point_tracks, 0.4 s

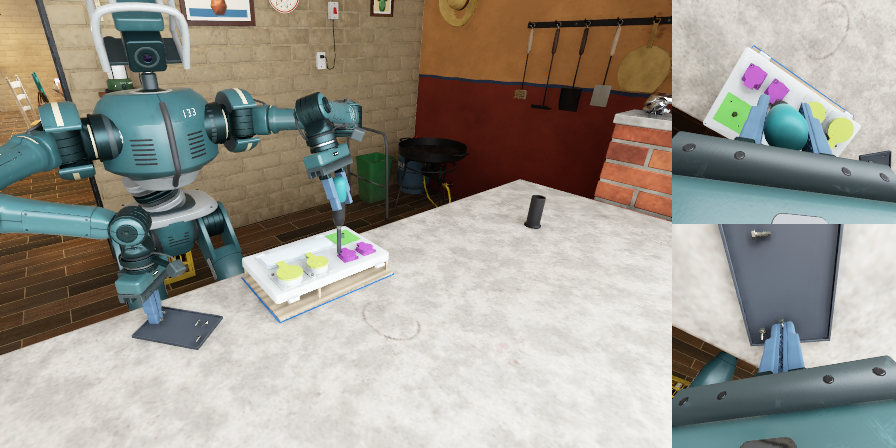R -376 192 801, 1 90 43, -10 43 -90, 2. L 12 -50 868, 30 93 23, -56 37 -74, 34. Base. Camera 530, -1 -90 -43
0: (141.1, 265.8, 0.750)
1: (157.0, 311.8, 0.811)
2: (151.6, 318.5, 0.792)
10: (324.2, 149.1, 0.840)
11: (333.6, 204.8, 0.847)
12: (347.0, 197.0, 0.888)
base: (0.000, 0.000, 0.000)

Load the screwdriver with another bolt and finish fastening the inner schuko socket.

0: (141.3, 266.2, 0.750)
1: (156.9, 312.4, 0.811)
2: (151.9, 318.6, 0.793)
10: (324.7, 150.6, 0.841)
11: (338.0, 203.8, 0.861)
12: (343.0, 200.9, 0.876)
